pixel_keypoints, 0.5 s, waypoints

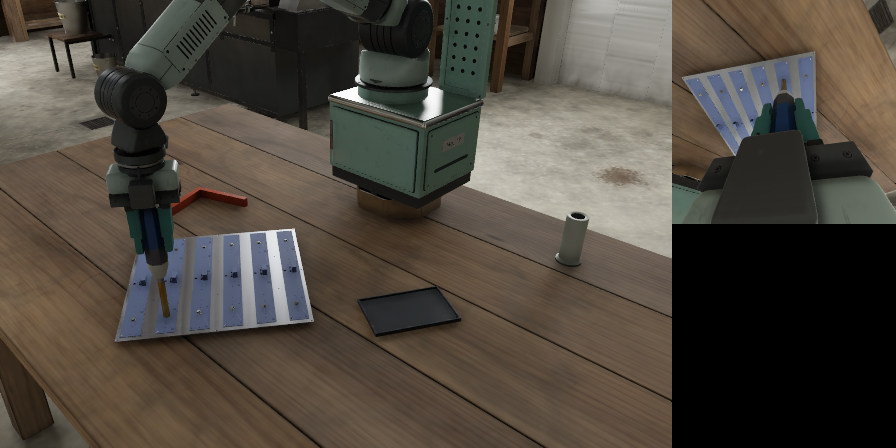R -275 27 899, 0 89 47, -98 8 -15, 31. Camera 609, 0 -88 -48

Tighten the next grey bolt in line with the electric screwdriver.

R308420503326528499313531504
